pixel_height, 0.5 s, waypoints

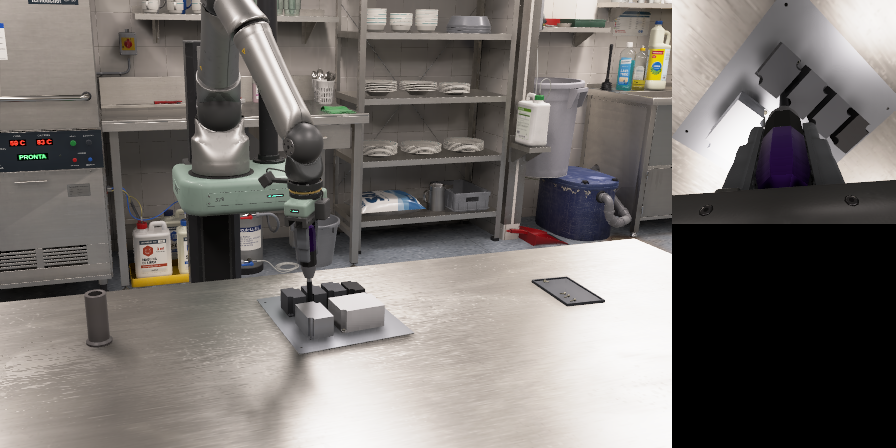R -48 451 1304, 5 100 7, 35 -8 93, 31. Base. Camera 595, 0 29 96, 100 -2 0

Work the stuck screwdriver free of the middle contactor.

R310256134497500503490 B500500500
